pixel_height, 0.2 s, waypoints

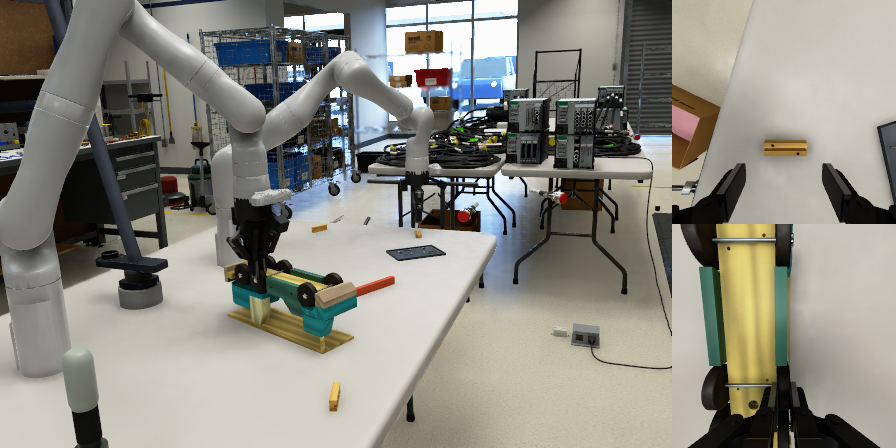R -178 371 1190, 0 100 0, -69 0 -72, 11. L 243 441 1879, -1 100 0, -4 0 -100, 76. Camera 509, -1 24 97, 100 4 0

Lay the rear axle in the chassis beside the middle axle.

R256264138500500500514 L416214069500501500500
